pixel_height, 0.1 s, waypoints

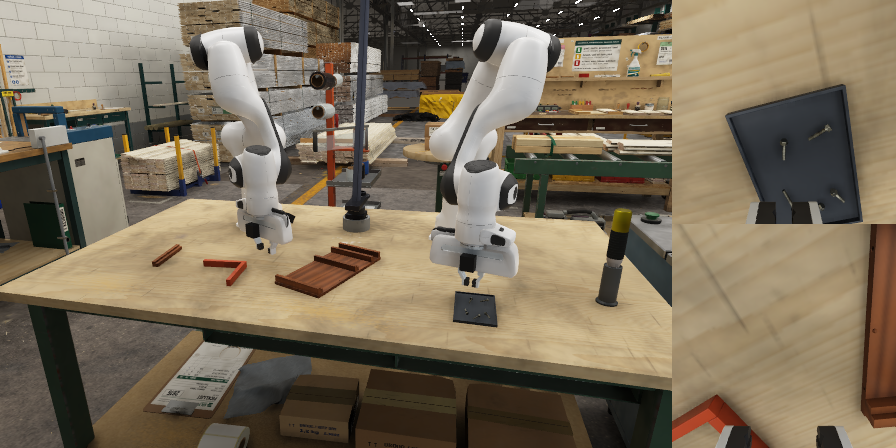R -209 465 1211, 1 100 0, 74 0 -68, 40. L 315 475 990, 0 100 0, 86 0 -51, 10. Camera 538, -1 31 95, 100 2 0

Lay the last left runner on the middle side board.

R256247075500520501500 L470280064500499500501
